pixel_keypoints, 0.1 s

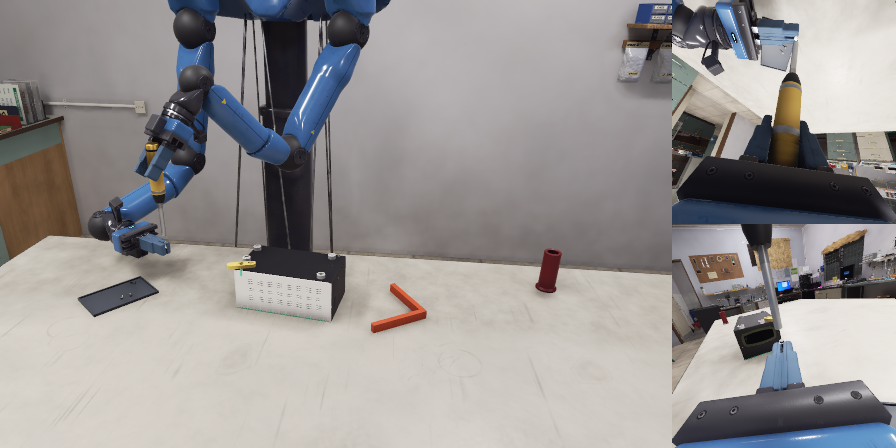R -402 55 1150, 84 23 -49, -54 32 -78, 2. L -403 -112 1058, -43 89 -13, 75 28 -60, 34. Base. Camera 609, 1 -92 -39

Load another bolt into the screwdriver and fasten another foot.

R295516500332530502323537498 L339352503319428506307422500 B500500500
